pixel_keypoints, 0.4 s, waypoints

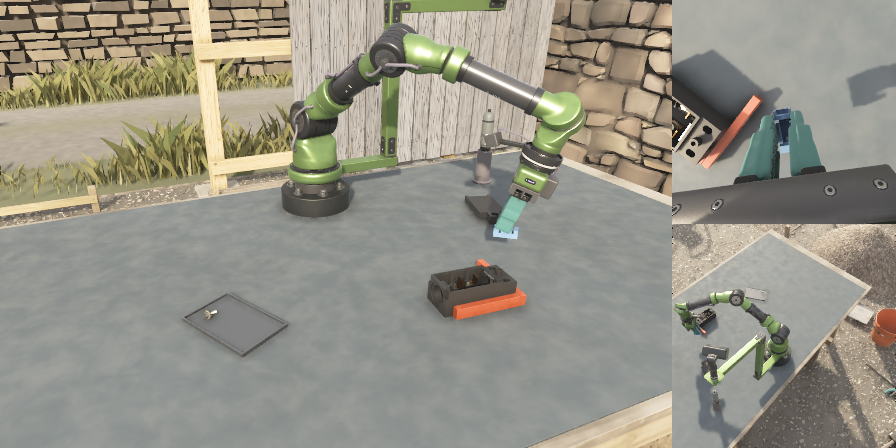R 318 -3 949, -27 82 51, 39 -39 83, 16. Camera 493, -1 -90 -43

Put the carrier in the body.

R682413432654511424650504414
